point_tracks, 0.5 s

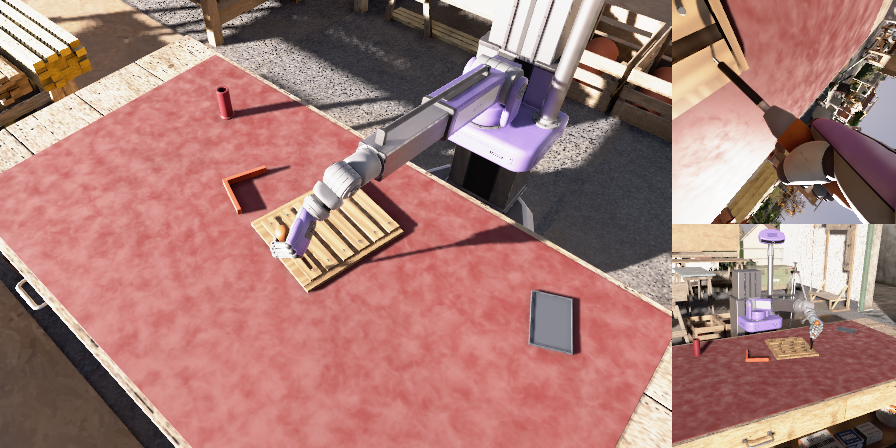R -157 52 1171, -94 18 30, 11 96 -26, 0, tips 36 65 101, 19 32 73, 6 29 74, -8 26 68, -20 28 67. Base. Camera 1092, 0 -63 -77
0: (314.5, 236.8, 1.135)
1: (264.9, 241.8, 1.173)
2: (265.6, 250.4, 1.168)
3: (0.036, 0.065, 0.101)
4: (0.019, 0.032, 0.073)
5: (0.006, 0.029, 0.074)
6: (-0.008, 0.026, 0.068)
7: (-0.020, 0.028, 0.067)
base: (0.000, 0.000, 0.000)

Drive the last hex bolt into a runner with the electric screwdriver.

0: (321.0, 232.6, 1.143)
1: (269.9, 235.9, 1.173)
2: (270.1, 244.3, 1.167)
3: (0.035, 0.068, 0.100)
4: (0.020, 0.030, 0.068)
5: (0.006, 0.030, 0.072)
6: (-0.008, 0.026, 0.060)
7: (-0.018, 0.028, 0.052)
